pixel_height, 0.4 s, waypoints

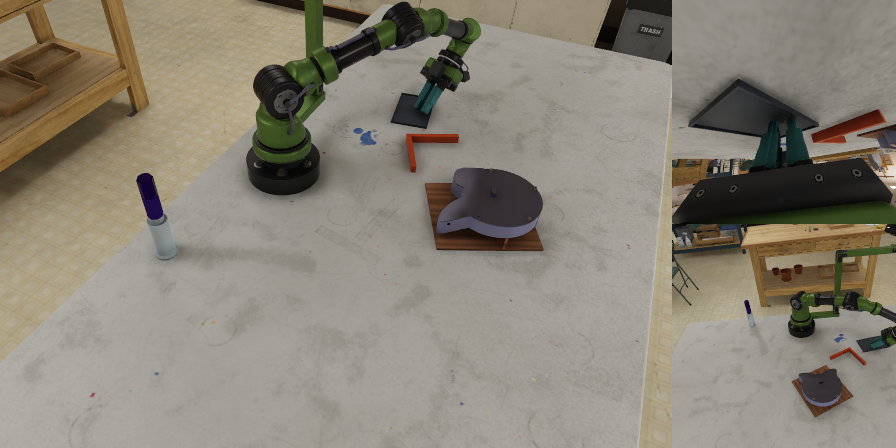R 243 789 1249, -48 74 -47, 69 0 -72, 13. Camera 811, 1 70 71, 100 -1 0

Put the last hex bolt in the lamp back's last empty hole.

R422106021500500500491
